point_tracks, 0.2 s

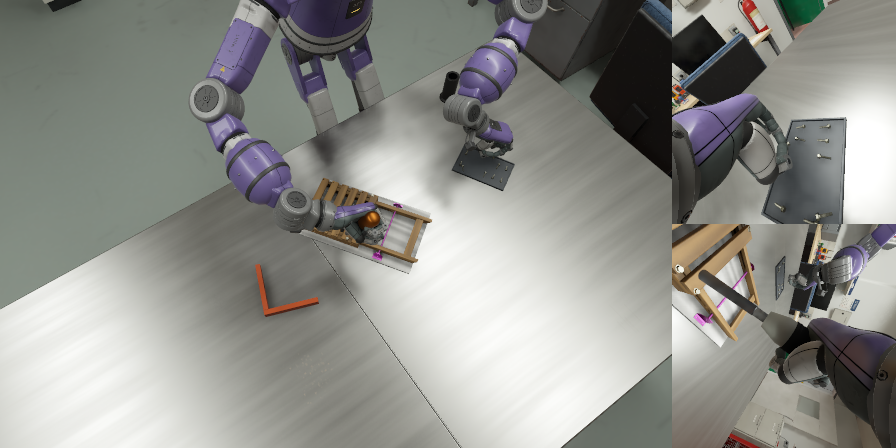R 106 46 1029, 68 73 9, 66 -66 37, 0, tips 35 63 103, 20 36 70, 5 36 69, -9 32 63. L 427 -185 1283, 10 47 88, -98 17 2, 0, tips 17 -41 106, 19 -54 107, 7 -45 63, -10 -43 56. Base. Camera 1100, -3 -45 -89
0: (346.2, 203.9, 1.018)
1: (380.5, 246.9, 1.025)
2: (386.2, 240.7, 1.032)
3: (0.035, 0.063, 0.103)
4: (0.020, 0.036, 0.070)
5: (0.005, 0.036, 0.069)
6: (-0.009, 0.032, 0.063)
10: (500.1, 126.9, 1.178)
11: (487.4, 155.9, 1.283)
12: (494.7, 154.7, 1.283)
13: (0.017, -0.041, 0.106)
14: (0.019, -0.054, 0.107)
15: (0.007, -0.045, 0.063)
16: (-0.010, -0.043, 0.056)
base: (0.000, 0.000, 0.000)

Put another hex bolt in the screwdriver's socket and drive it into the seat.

0: (347.1, 198.4, 1.007)
1: (382.3, 241.6, 1.013)
2: (388.0, 235.4, 1.020)
3: (0.034, 0.066, 0.102)
4: (0.022, 0.046, 0.055)
5: (0.005, 0.044, 0.056)
6: (-0.010, 0.044, 0.054)
10: (502.3, 120.3, 1.157)
11: (488.1, 151.7, 1.261)
12: (495.5, 150.7, 1.261)
13: (0.018, -0.045, 0.103)
14: (0.019, -0.048, 0.104)
15: (0.007, -0.044, 0.063)
